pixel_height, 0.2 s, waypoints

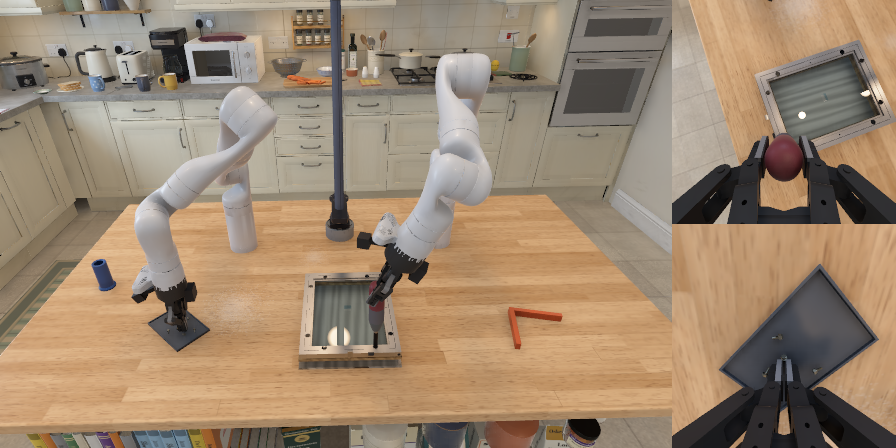R -414 770 788, 0 100 0, -7 0 100, 2. L 78 581 681, -40 90 15, 33 -1 95, 34. Camera 798, -1 52 86, 100 2 0

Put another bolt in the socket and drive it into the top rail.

R181322026500500500498 L377294207499500500466
